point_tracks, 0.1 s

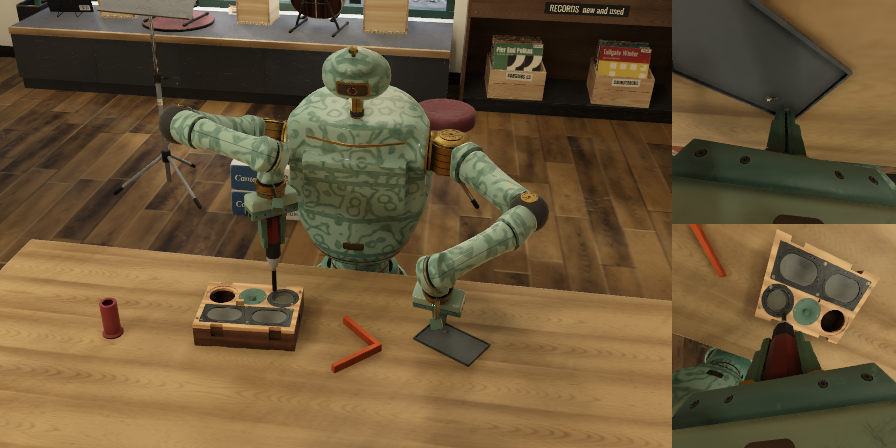R -145 37 1705, -1 87 49, -88 23 -42, 31. L 247 225 1754, 15 59 79, -93 -19 32, 1. Base. Camera 1089, 1 -87 -50
0: (269.8, 192.2, 1.647)
1: (282.0, 236.4, 1.716)
2: (261.4, 241.7, 1.695)
10: (437.3, 292.3, 1.659)
11: (435.2, 317.4, 1.758)
12: (444.0, 319.5, 1.751)
base: (0.000, 0.000, 0.000)

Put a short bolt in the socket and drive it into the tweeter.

0: (269.5, 194.3, 1.650)
1: (279.8, 238.8, 1.717)
2: (263.2, 243.1, 1.700)
10: (437.3, 292.6, 1.659)
11: (434.9, 317.7, 1.758)
12: (444.3, 319.9, 1.750)
